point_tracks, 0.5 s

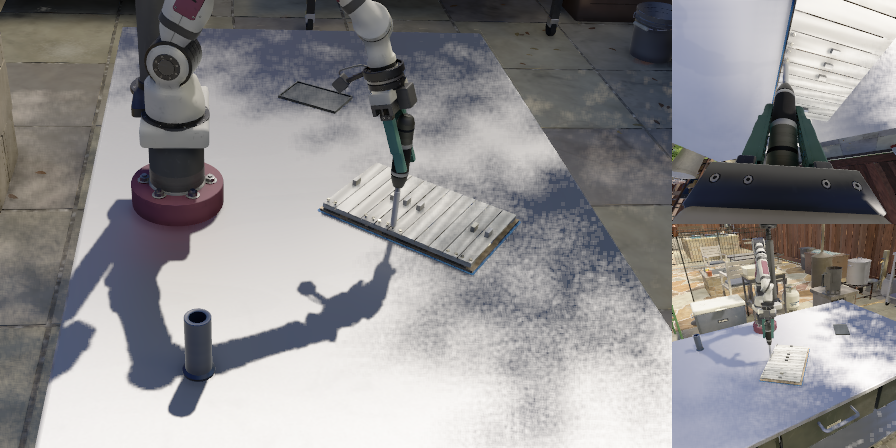R 119 -110 1541, 25 88 41, 42 -48 77, 31. Camera 925, 7 -83 -56
0: (388.7, 94.0, 1.492)
1: (398.5, 165.5, 1.522)
2: (409.3, 152.9, 1.561)

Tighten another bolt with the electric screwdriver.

0: (388.4, 97.4, 1.494)
1: (401.5, 164.6, 1.537)
2: (405.7, 159.6, 1.552)
